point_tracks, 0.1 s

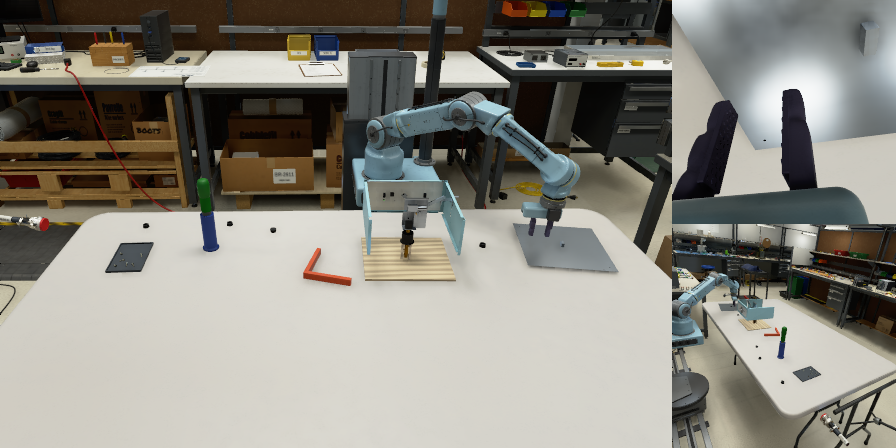R 617 24 1512, -1 87 49, 99 7 -10, 34. Base. Camera 811, 1 -87 -49
0: (553.3, 194.6, 1.453)
1: (534.9, 230.5, 1.514)
2: (553.8, 231.8, 1.509)
base: (0.000, 0.000, 0.000)

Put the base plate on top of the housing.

0: (553.3, 194.5, 1.453)
1: (534.9, 230.5, 1.514)
2: (553.7, 231.7, 1.509)
base: (0.000, 0.007, 0.000)
